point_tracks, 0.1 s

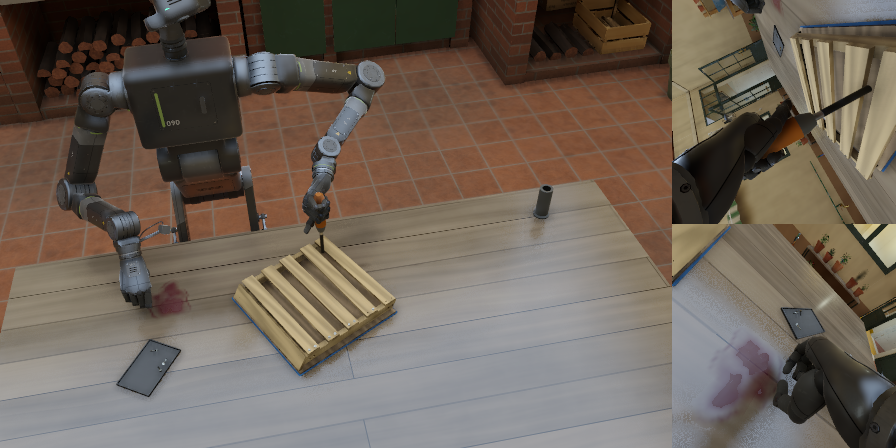R -509 212 1849, 4 73 68, 28 64 -71, 2, tips 18 34 107, 18 60 108, 7 44 74, -10 40 66, -21 39 60. L -14 3 1787, 53 76 -37, 84 -44 30, 0, tips 66 -96 78, 22 -30 72, 6 -28 61, -11 -27 54, -28 -39 69. Base. Camera 1415, -4 -73 -68
0: (137.8, 270.5, 1.768)
1: (147.8, 297.8, 1.857)
2: (148.5, 303.7, 1.841)
3: (0.018, 0.034, 0.107)
4: (0.018, 0.060, 0.108)
5: (0.007, 0.044, 0.074)
6: (-0.010, 0.040, 0.066)
7: (-0.021, 0.039, 0.060)
10: (306.2, 190.5, 1.831)
11: (332.9, 222.6, 1.789)
12: (326.5, 226.0, 1.784)
13: (0.066, -0.096, 0.078)
14: (0.022, -0.030, 0.072)
15: (0.006, -0.028, 0.061)
16: (-0.011, -0.027, 0.054)
17: (-0.028, -0.039, 0.069)
base: (0.000, 0.000, 0.000)

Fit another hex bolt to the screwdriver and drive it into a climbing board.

0: (137.8, 270.6, 1.768)
1: (147.8, 297.9, 1.857)
2: (148.5, 303.7, 1.842)
7: (-0.021, 0.039, 0.059)
10: (306.1, 190.8, 1.832)
11: (332.8, 223.0, 1.791)
12: (326.4, 226.4, 1.785)
13: (0.064, -0.095, 0.080)
14: (0.022, -0.029, 0.067)
15: (0.006, -0.031, 0.059)
16: (-0.011, -0.028, 0.051)
17: (-0.028, -0.040, 0.067)
